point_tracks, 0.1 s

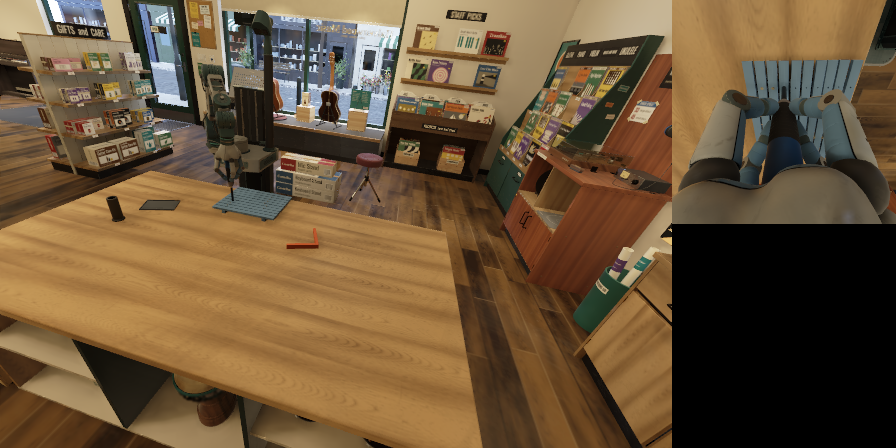R -503 -225 1335, -11 84 52, 84 -20 50, 25, tips 0 -23 156, 23 0 155, 0 22 156, -21 0 156. Base. Camera 695, 10 -85 -51
0: (227.3, 151.1, 1.272)
1: (224.6, 176.3, 1.323)
2: (234.4, 175.2, 1.346)
3: (0.000, -0.023, 0.156)
4: (0.023, 0.000, 0.155)
5: (0.000, 0.022, 0.156)
6: (-0.021, 0.000, 0.156)
base: (0.000, 0.000, 0.000)

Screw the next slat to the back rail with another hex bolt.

0: (227.4, 152.0, 1.274)
1: (226.3, 176.9, 1.329)
2: (232.9, 176.2, 1.344)
3: (0.000, -0.006, 0.147)
4: (-0.005, -0.004, 0.138)
5: (-0.002, -0.001, 0.143)
6: (0.006, -0.004, 0.139)
